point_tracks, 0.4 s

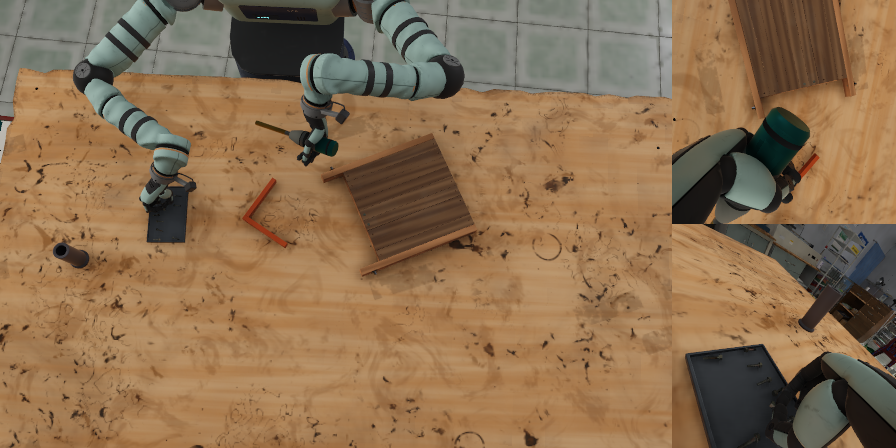R -440 -41 1508, 10 42 90, -88 45 -12, 0, tips 15 32 90, 16 43 92, 5 37 58. L -70 -138 1277, -48 86 19, -30 5 -95, 0, tips 14 -43 99, 20 -44 104, 4 -34 99. Base. Camera 1466, 1 -25 -97
0: (143.6, 184.5, 1.400)
1: (165.5, 205.2, 1.509)
2: (158.3, 208.7, 1.507)
3: (0.015, 0.032, 0.090)
4: (0.016, 0.043, 0.092)
5: (0.005, 0.037, 0.058)
10: (329.1, 108.8, 1.254)
11: (301.1, 158.5, 1.267)
12: (304.3, 159.0, 1.286)
13: (0.014, -0.043, 0.099)
14: (0.020, -0.044, 0.104)
15: (0.004, -0.034, 0.099)
base: (0.000, 0.000, 0.000)

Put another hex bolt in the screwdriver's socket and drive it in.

0: (140.7, 178.5, 1.368)
1: (165.9, 200.7, 1.476)
2: (158.8, 204.8, 1.474)
3: (0.015, 0.034, 0.089)
4: (0.016, 0.041, 0.091)
10: (312.4, 145.4, 1.286)
11: (285.3, 193.4, 1.300)
12: (288.7, 193.4, 1.319)
13: (0.022, -0.058, 0.091)
14: (0.016, -0.025, 0.094)
15: (0.004, -0.033, 0.099)
